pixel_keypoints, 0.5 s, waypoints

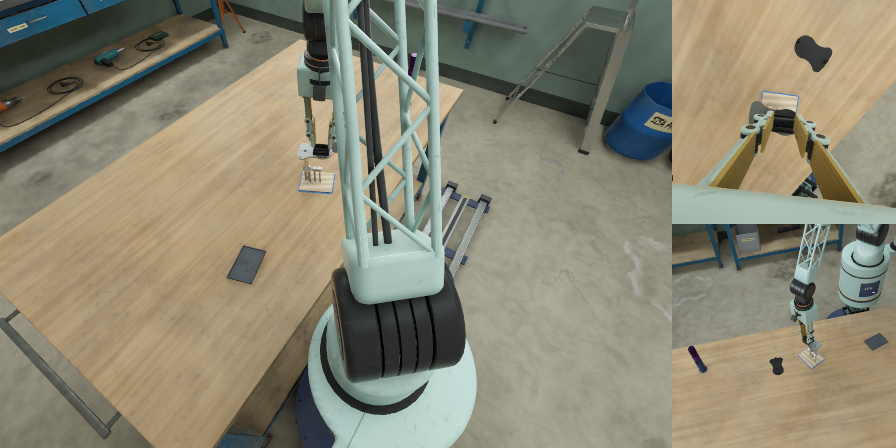R -45 -271 969, -4 58 81, 99 10 -2, 41. Base. Camera 825, 0 -58 -82

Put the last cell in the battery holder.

R484322503478372503493374502 B500500500
